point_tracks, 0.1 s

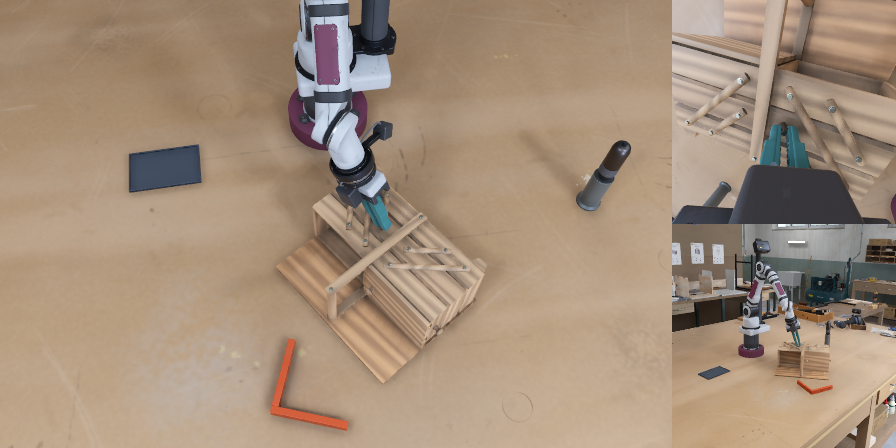R 79 -5 1090, 33 55 77, -69 -41 59, 6. Camera 1090, -1 -49 -87
0: (359.6, 178.4, 0.998)
1: (386.0, 223.1, 1.083)
2: (375.0, 217.0, 1.098)

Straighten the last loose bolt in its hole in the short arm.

0: (359.7, 178.2, 0.998)
1: (385.1, 221.9, 1.085)
2: (375.9, 218.1, 1.096)
